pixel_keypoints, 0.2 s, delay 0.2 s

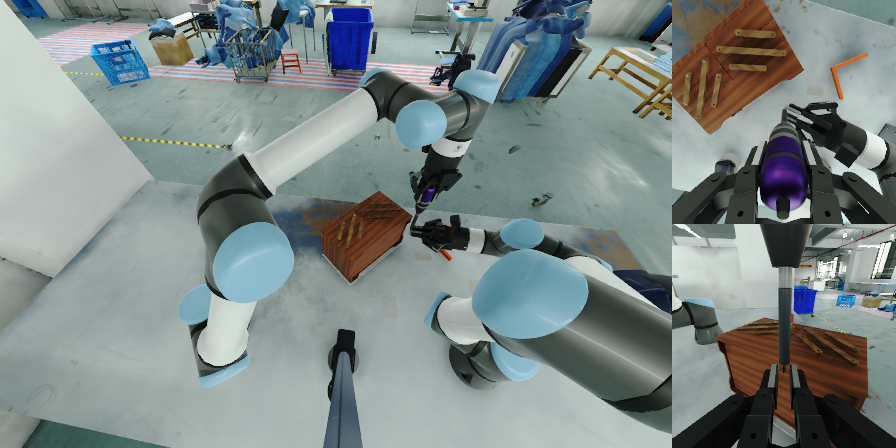R 278 26 763, -94 -16 31, 32 -75 58, 12. L 257 -83 634, -1 61 79, 99 -7 7, 36. Camera 856, 0 -60 -80

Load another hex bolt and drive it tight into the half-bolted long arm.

R627521488587519487588505496 L597399490589452490573453492
